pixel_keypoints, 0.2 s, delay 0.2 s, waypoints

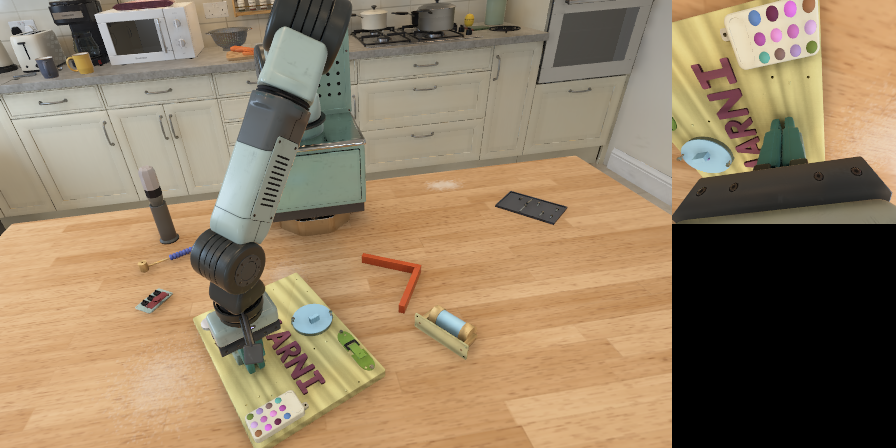R -136 224 675, 3 80 61, -84 34 -41, 6. Camera 575, -7 -84 -54

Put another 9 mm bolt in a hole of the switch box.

R405630501422698499412706503
